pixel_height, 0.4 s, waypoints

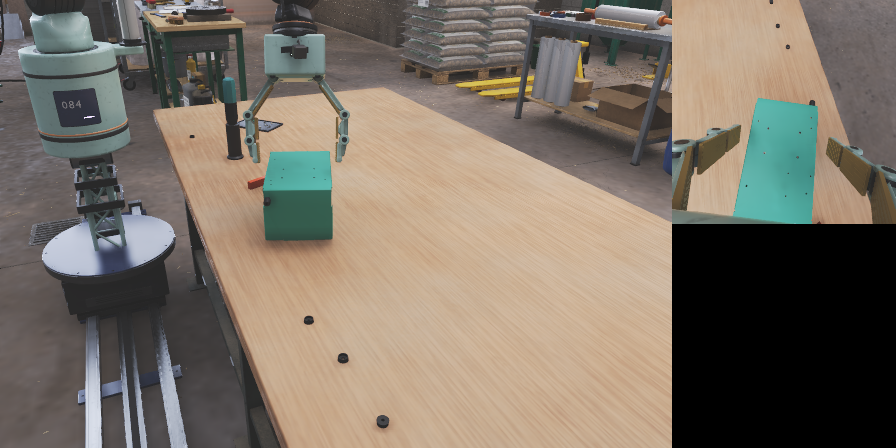R -78 384 1026, 1 95 -33, -100 0 -4, 156. Base. Camera 538, 0 46 89, 100 0 0

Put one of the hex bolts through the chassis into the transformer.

R296153166500500500500 B500500500
